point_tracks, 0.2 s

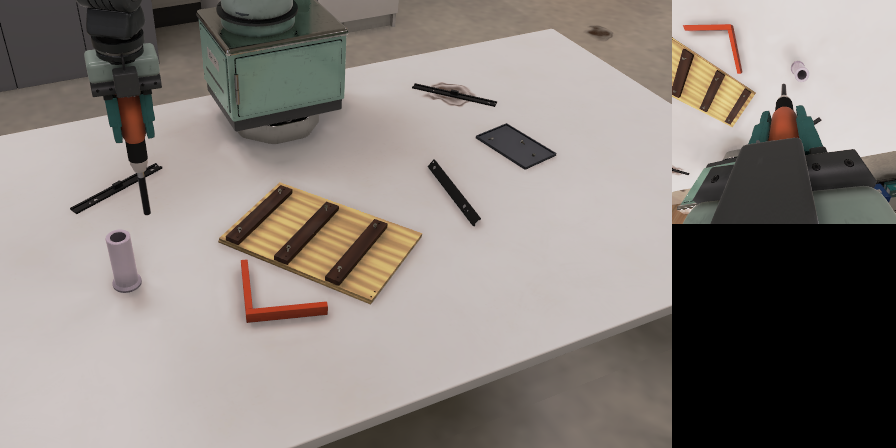R -300 -140 1114, -2 78 63, -95 19 -27, 35. Camera 884, 2 -78 -63
0: (119.7, 53.6, 1.039)
1: (151.1, 125.5, 1.121)
2: (113.3, 131.2, 1.107)

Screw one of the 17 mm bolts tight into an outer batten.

0: (153.6, 51.9, 1.065)
1: (170.4, 123.9, 1.143)
2: (157.1, 125.9, 1.137)
